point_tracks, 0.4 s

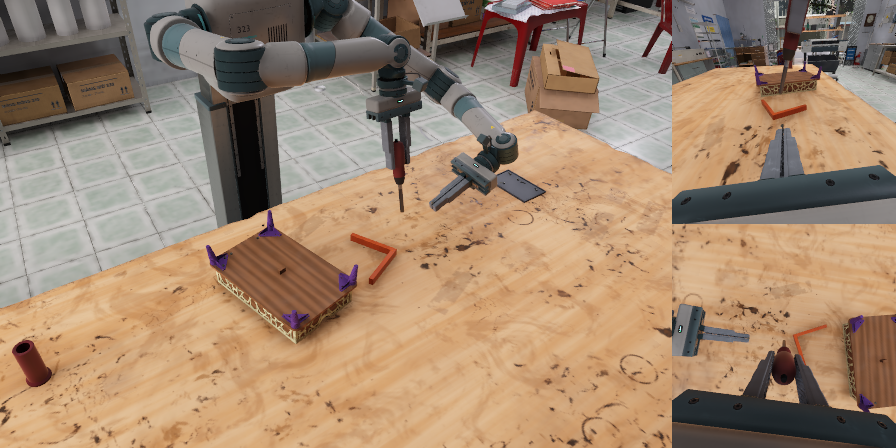R 151 -152 1306, 12 88 45, -84 33 -43, 35. L 267 -52 1441, -77 61 -18, -59 -57 57, 2. Base. Camera 1684, 0 -79 -62
0: (393.6, 112.0, 1.251)
1: (405.9, 157.0, 1.318)
2: (388.0, 163.5, 1.294)
10: (467.1, 177.1, 1.463)
11: (431.7, 201.5, 1.448)
12: (437.4, 205.9, 1.435)
base: (0.000, 0.000, 0.000)

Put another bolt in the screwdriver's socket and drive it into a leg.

0: (393.4, 112.3, 1.253)
1: (400.2, 159.3, 1.312)
2: (393.7, 161.7, 1.303)
10: (449.1, 194.4, 1.447)
11: (412.4, 214.1, 1.415)
12: (417.4, 217.9, 1.402)
